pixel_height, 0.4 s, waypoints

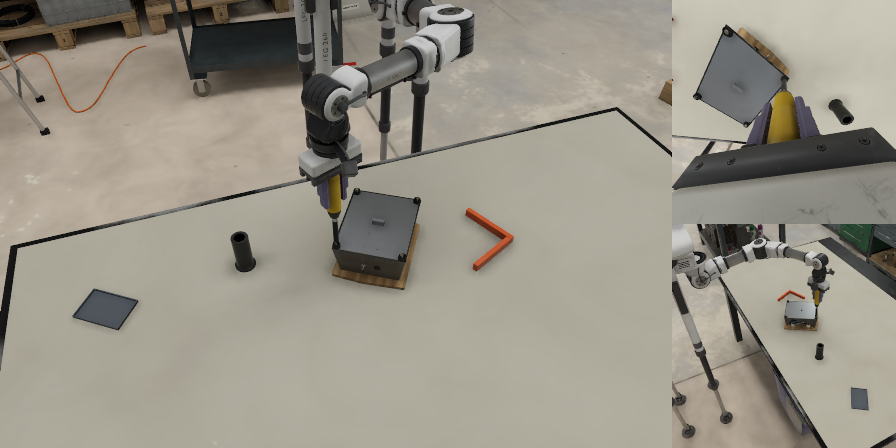R -32 721 775, 1 100 0, -80 1 -61, 30. Base. Camera 954, -3 72 70, 100 4 0

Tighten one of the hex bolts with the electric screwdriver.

R332196232500500500490 B500500500
